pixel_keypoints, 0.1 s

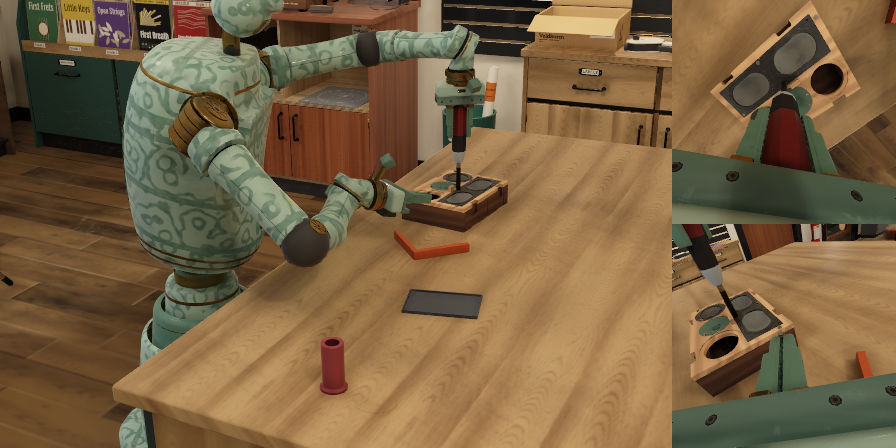R 201 -59 2125, 86 4 51, 47 31 -82, 2. L 294 -220 2243, 3 92 38, -100 5 -4, 31. Base. Camera 855, -3 -93 -38

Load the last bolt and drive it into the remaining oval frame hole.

R543456500585459499589461501 L622283499614357499629356499 B500500500
